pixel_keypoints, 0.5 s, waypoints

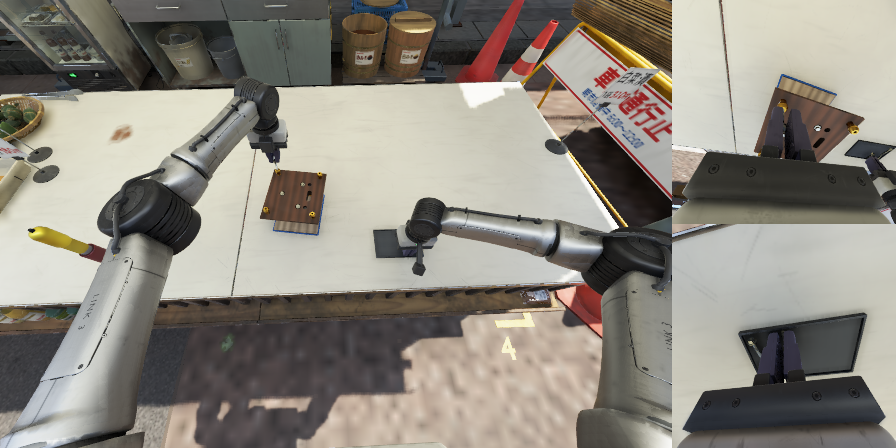R 218 75 679, 0 52 86, -100 3 -2, 5. L -181 -201 655, -3 45 89, 100 -3 5, 7. Base. Head -2 63. Camera 668, 0 -45 -89

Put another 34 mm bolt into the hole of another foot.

R582509517574537514564538514 L427343500440396500434396501
